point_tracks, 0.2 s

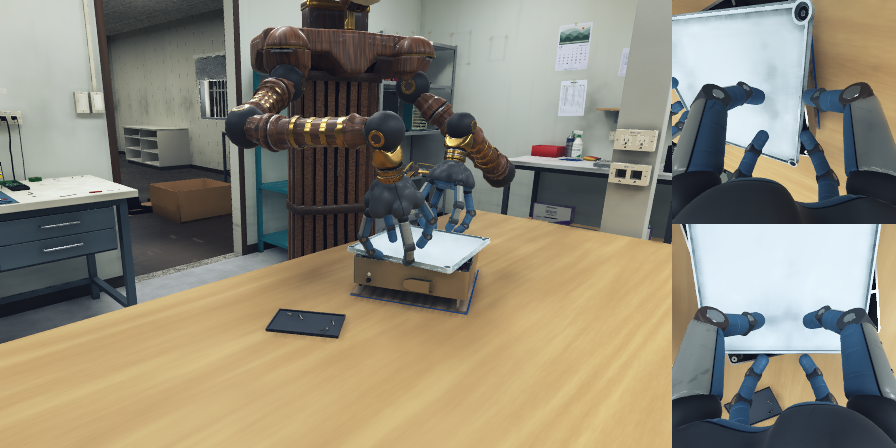R 147 54 1055, 18 84 51, 20 47 -86, 80, tips 0 -50 179, 49 0 179, 0 49 179, -50 0 178. L 290 3 1259, -21 98 -5, -21 0 98, 79, tips 0 49 179, 50 0 179, 0 -50 179, -50 1 179. Base. Camera 1198, 1 -97 -25
0: (392.8, 201.1, 0.994)
1: (391.8, 235.5, 1.097)
2: (405.8, 257.8, 1.012)
3: (0.000, -0.050, 0.179)
4: (0.049, 0.000, 0.179)
5: (0.000, 0.049, 0.179)
6: (-0.050, 0.000, 0.178)
10: (448.8, 182.0, 1.265)
11: (432.7, 224.3, 1.307)
12: (448.4, 224.2, 1.210)
13: (0.000, 0.049, 0.179)
14: (0.050, 0.000, 0.179)
15: (0.000, -0.050, 0.179)
16: (-0.050, 0.001, 0.179)
base: (0.000, 0.000, 0.000)

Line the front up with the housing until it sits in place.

0: (393.8, 201.2, 0.999)
1: (393.2, 235.4, 1.102)
2: (407.3, 257.5, 1.017)
4: (0.050, 0.000, 0.179)
6: (-0.050, 0.000, 0.179)
10: (448.2, 182.4, 1.261)
11: (431.9, 224.8, 1.303)
12: (447.8, 224.8, 1.206)
13: (0.000, 0.050, 0.179)
16: (-0.050, 0.000, 0.179)
